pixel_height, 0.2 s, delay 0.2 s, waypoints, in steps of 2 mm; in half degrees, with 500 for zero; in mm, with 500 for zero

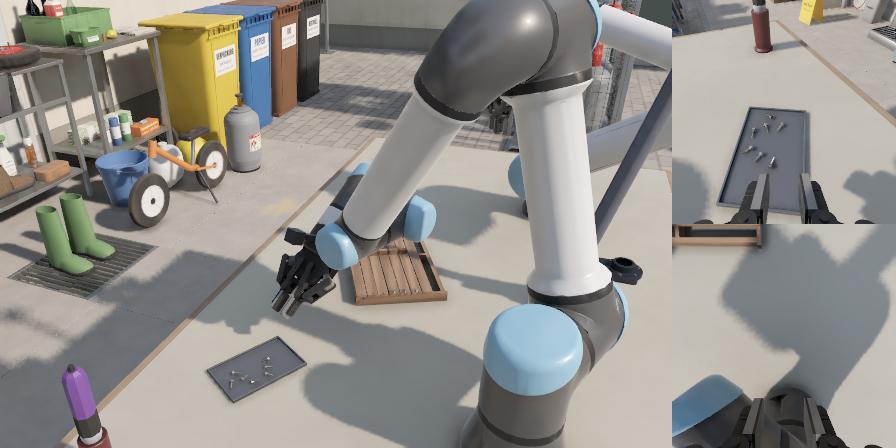R 382 431 1331, 0 100 -1, -8 1 100, 30. L -98 604 841, -57 62 -54, -69 1 73, 22. Camera 1454, -1 47 88, 100 2 0

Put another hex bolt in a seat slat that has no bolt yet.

R496120512500501501500 L275323415494532509500
